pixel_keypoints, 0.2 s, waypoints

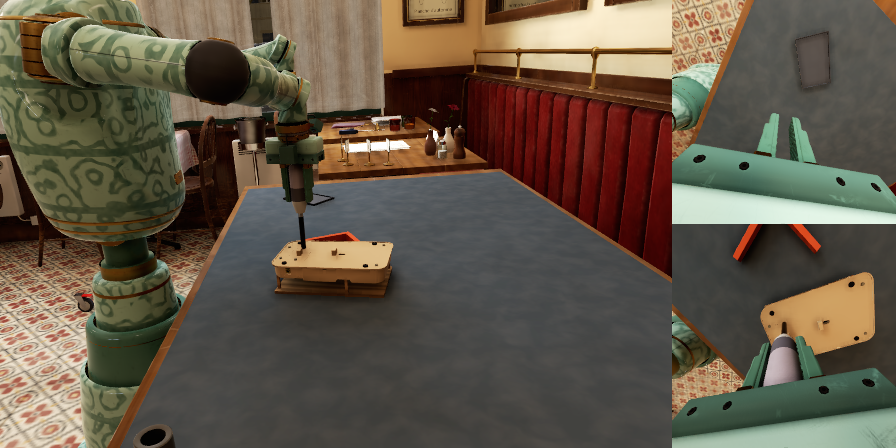R -77 -60 1102, 7 94 33, 95 4 -31, 33. L -142 -294 1560, 6 95 32, 92 -17 34, 16. Base. Camera 465, -6 -95 -31

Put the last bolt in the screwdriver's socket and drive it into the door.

R457376501454460500472461503 L448289500 B500500500
